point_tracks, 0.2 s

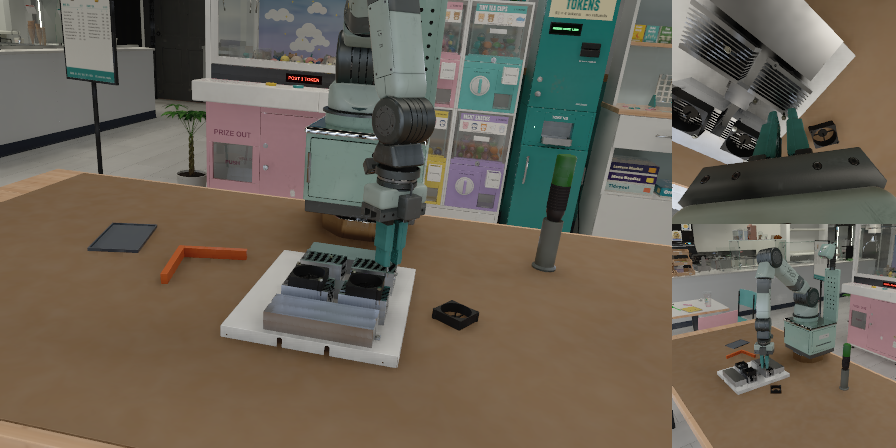R 87 53 896, -7 94 33, 82 -13 55, 14. Camera 428, 7 -94 -33
0: (395.3, 185.0, 0.856)
1: (379.6, 256.9, 0.887)
2: (395.3, 253.5, 0.906)

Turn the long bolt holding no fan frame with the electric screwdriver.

0: (395.9, 179.5, 0.854)
1: (380.1, 251.8, 0.884)
2: (395.9, 248.5, 0.903)
